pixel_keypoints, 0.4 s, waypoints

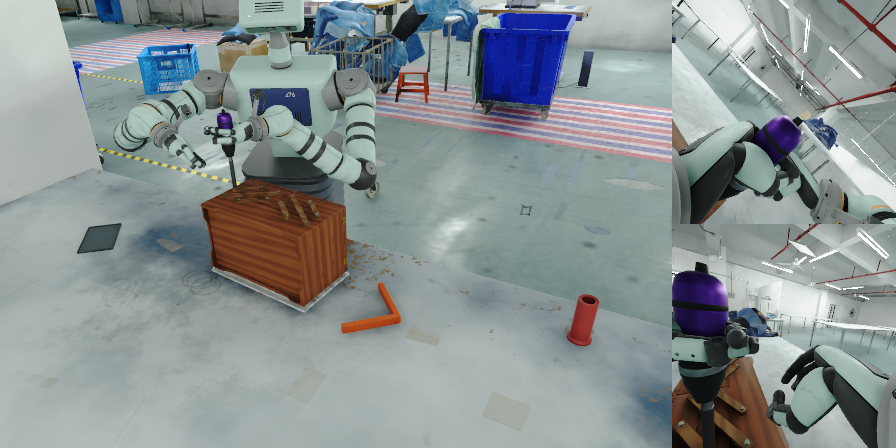R -308 -133 1211, 72 64 27, 15 23 -96, 5, tips 15 27 90, 15 52 91, 6 36 62. L -309 -218 1218, -99 3 -15, -14 -52 84, 0, tips 11 -38 97, 17 -26 97, 5 -37 69. Base. Camera 750, -4 -87 -49

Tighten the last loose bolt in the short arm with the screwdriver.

R328362500t501500500i500499500m500500500 L421365503370362503371367503t514485493i504518486m500500493 B500500500
